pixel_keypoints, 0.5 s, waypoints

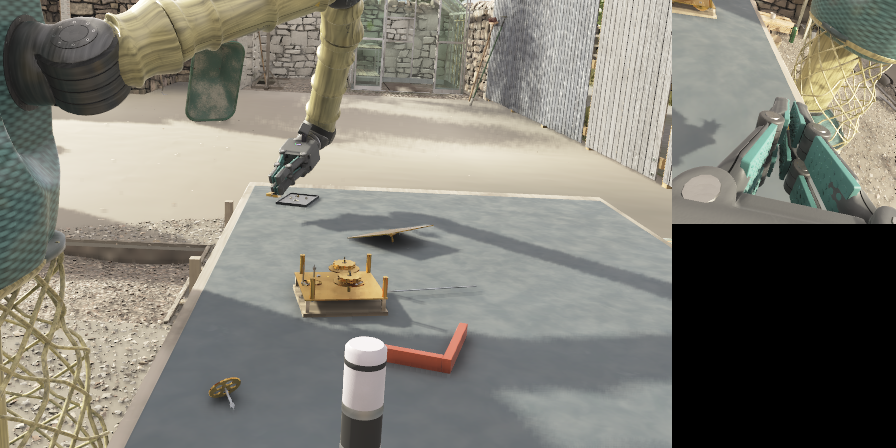R -131 -96 1686, -38 59 -71, -92 -15 37, 4. Camera 428, 5 -96 -26

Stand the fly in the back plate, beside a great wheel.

R464338487446378487439377485
